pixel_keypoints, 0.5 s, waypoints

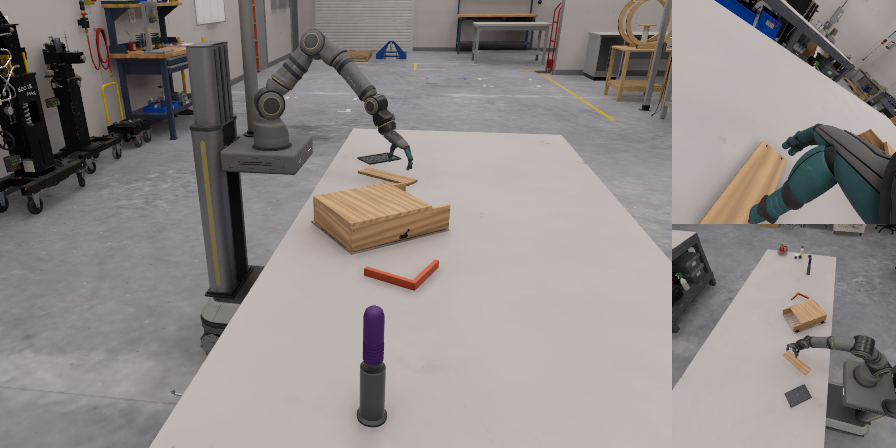R 223 -215 1853, 0 85 53, 71 37 -60, 76, tips 13 -5 105, 18 84 105, 3 84 105. Base. Camera 607, -1 -92 -40

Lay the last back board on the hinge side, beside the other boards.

R559357509556399510562412501t500500500i500500500m500499500
